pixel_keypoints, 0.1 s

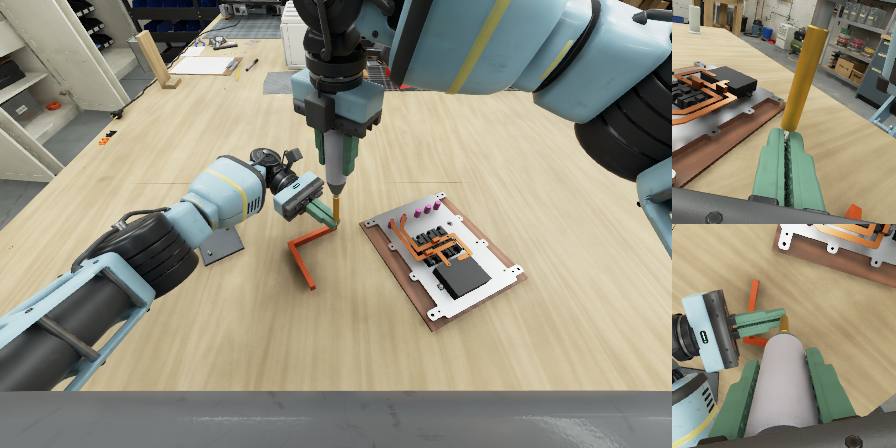R 1 -100 399, 0 61 79, 81 46 -35, 36. L -7 -5 532, 76 60 -25, -63 61 -48, 3. Base. Head 0 52. Camera 527, 0 -61 -79

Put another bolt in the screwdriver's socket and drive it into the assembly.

R499285498490397491510412505 L455448500493499502498491497 B500500500
